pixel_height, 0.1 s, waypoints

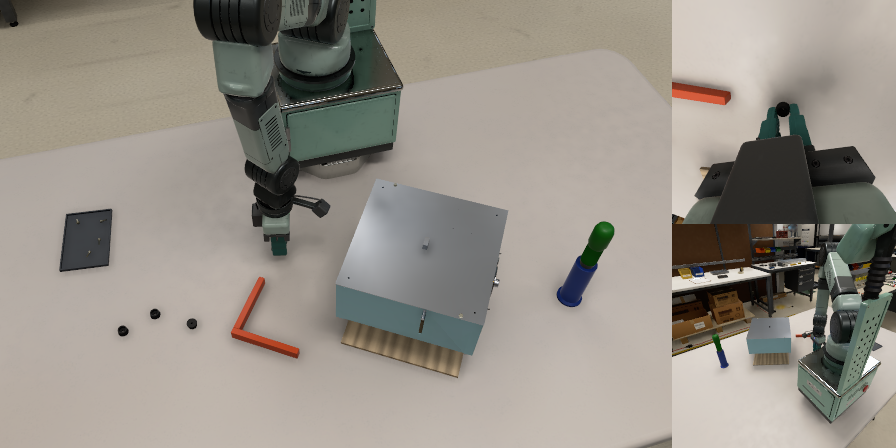R -110 1056 782, 0 100 0, -4 0 100, 18. Camera 1085, 0 78 62, 100 0 0

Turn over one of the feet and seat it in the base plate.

R287231088500500499498
